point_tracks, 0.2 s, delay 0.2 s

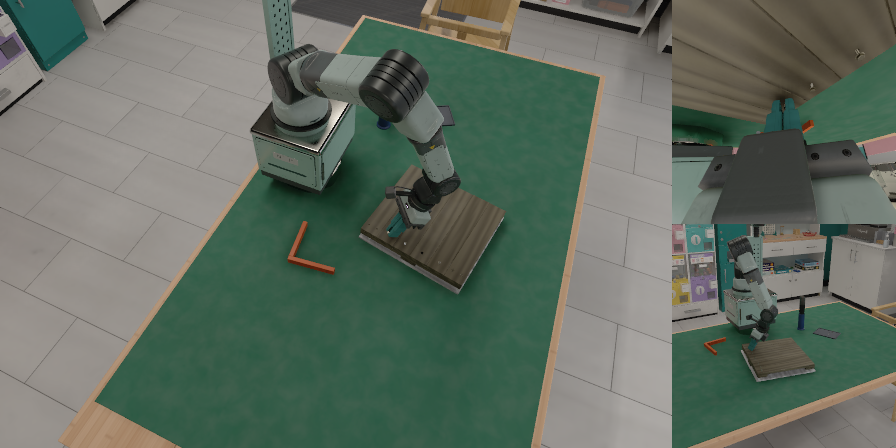R 157 18 1250, -42 59 69, 23 81 -54, 6. Camera 1108, 0 -56 -83
0: (416.7, 202.5, 1.167)
1: (391.3, 225.9, 1.257)
2: (394.1, 233.7, 1.243)

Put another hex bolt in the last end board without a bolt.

0: (416.7, 202.5, 1.167)
1: (390.4, 223.7, 1.261)
2: (394.9, 236.0, 1.239)
